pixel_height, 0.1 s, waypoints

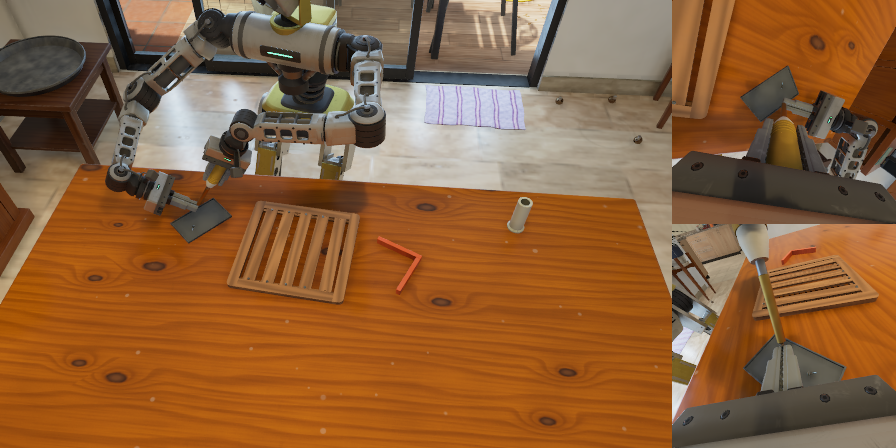R -400 1109 993, 88 48 -6, -7 0 -100, 2. L -320 990 986, -50 86 2, -86 -50 -3, 31. Base. Camera 1171, 0 77 64, 100 0 0

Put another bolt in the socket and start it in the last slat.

R192205064499500501498 L213177181500499499490 B500500500
